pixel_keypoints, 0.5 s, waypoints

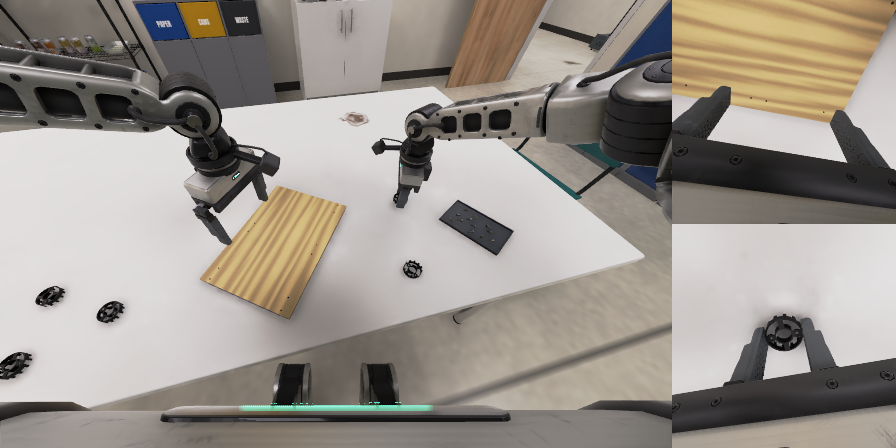R 177 -72 610, 0 61 79, 19 -78 60, 37. L -180 -17 442, 0 62 79, -38 72 -57, 110. Base. Head 0 52. Camera 449, 0 -62 -79

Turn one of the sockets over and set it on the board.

R577396473563463482565445473 L380408492395524488424449496 E500499
